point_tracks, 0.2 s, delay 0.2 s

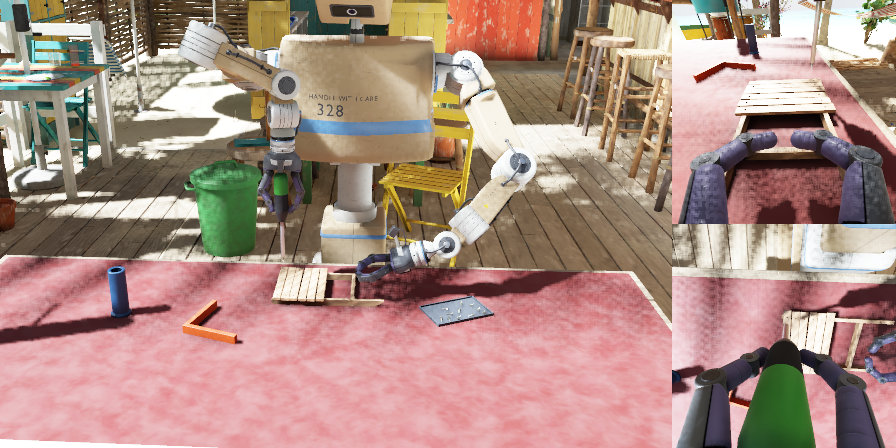R -135 -42 1791, -4 93 37, 100 6 -4, 28, tips 0 -23 146, 0 22 146. L 48 121 1776, -94 30 17, 5 -37 93, 12, tips 0 15 130, 0 -14 131. Base. Camera 828, 0 -93 -37
0: (281.3, 159.8, 1.746)
1: (271.1, 205.6, 1.792)
2: (290.3, 206.7, 1.790)
3: (0.000, -0.023, 0.146)
4: (0.000, 0.022, 0.146)
10: (400.9, 257.9, 1.756)
11: (354.6, 269.1, 1.791)
12: (354.3, 274.8, 1.761)
13: (0.000, 0.015, 0.130)
14: (0.000, -0.014, 0.131)
base: (0.000, 0.000, 0.000)

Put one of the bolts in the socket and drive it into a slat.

0: (282.0, 163.2, 1.750)
1: (274.5, 208.8, 1.796)
2: (287.6, 209.7, 1.795)
3: (0.000, 0.004, 0.134)
4: (0.000, -0.019, 0.122)
10: (401.0, 258.0, 1.756)
11: (354.7, 269.4, 1.791)
12: (354.4, 275.0, 1.761)
14: (0.000, -0.015, 0.131)
